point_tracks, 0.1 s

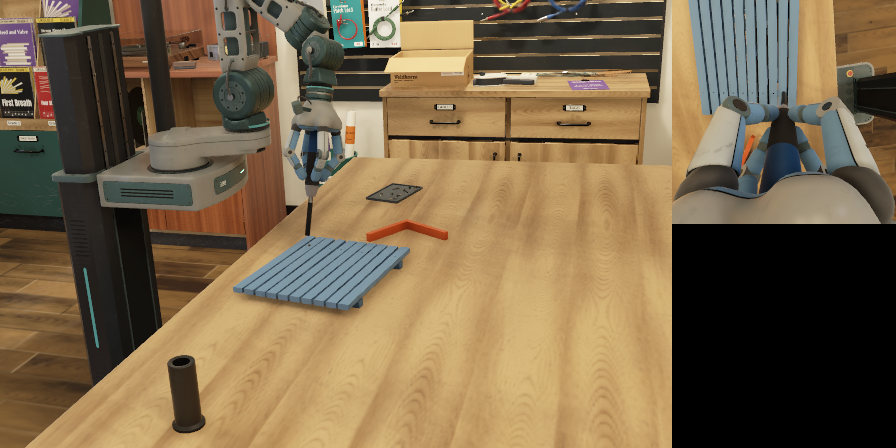R -51 -109 1758, -9 99 6, -34 -8 94, 25, tips 0 -22 155, 21 0 155, 0 22 156, -22 0 155. Base. Camera 1400, -5 -94 -32
0: (316.2, 118.0, 1.751)
1: (314.6, 173.3, 1.737)
2: (308.3, 172.8, 1.779)
3: (0.000, -0.022, 0.155)
4: (0.021, 0.000, 0.155)
5: (0.000, 0.022, 0.156)
6: (-0.022, 0.000, 0.155)
base: (0.000, 0.000, 0.000)

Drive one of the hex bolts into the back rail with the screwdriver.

0: (319.5, 112.0, 1.760)
1: (316.9, 166.9, 1.754)
2: (313.0, 166.6, 1.782)
3: (-0.001, -0.001, 0.144)
4: (-0.008, -0.005, 0.138)
5: (-0.006, -0.008, 0.137)
6: (0.013, -0.005, 0.132)
